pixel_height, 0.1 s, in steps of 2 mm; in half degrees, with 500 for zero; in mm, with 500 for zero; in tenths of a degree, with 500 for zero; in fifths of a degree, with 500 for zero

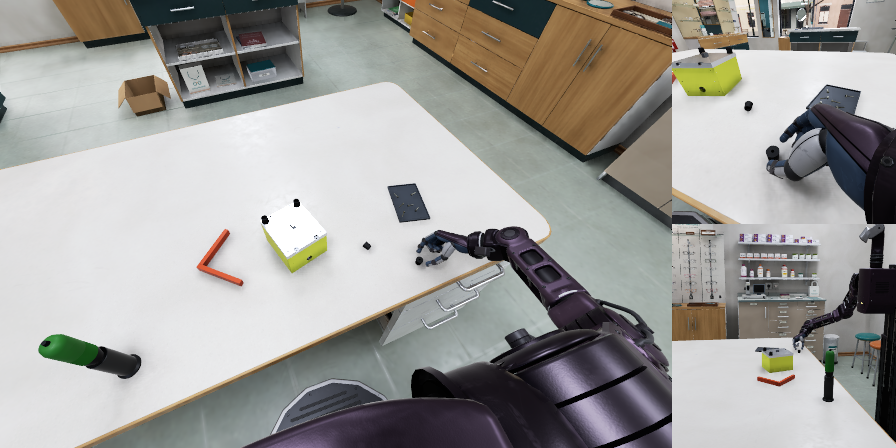R 234 638 358, -61 74 -26, -40 0 92, 17, tips 13 18 105, 13 60 105, 5 36 62, -9 34 56, -18 32 50. Base. Head -18 54. Camera 1425, 0 81 59, 100 0 0

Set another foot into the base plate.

R420258389500501500501t500500500i500500500m500500500r500500500l500500500 B500500500
